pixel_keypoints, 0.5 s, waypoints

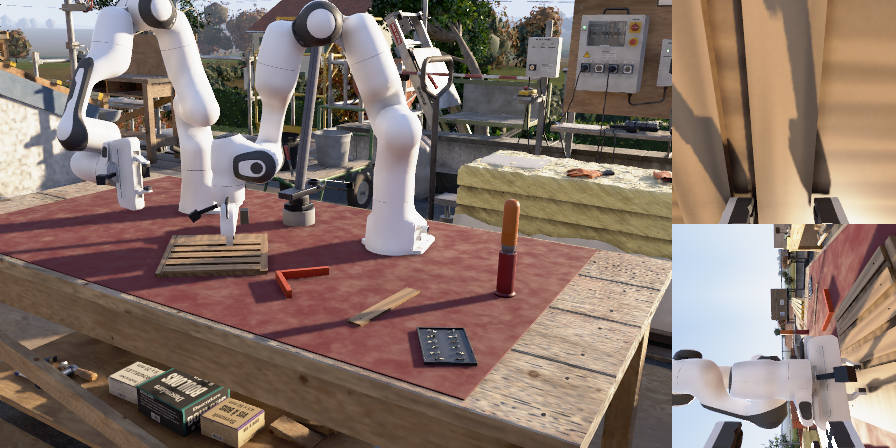R -515 -129 1828, 83 16 -53, -1 96 28, 55. L -289 39 1844, -1 96 28, -10 -28 96, 39. Camera 1341, 1 -96 -28

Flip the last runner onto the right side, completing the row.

R282420500 L393438490396497494396509485
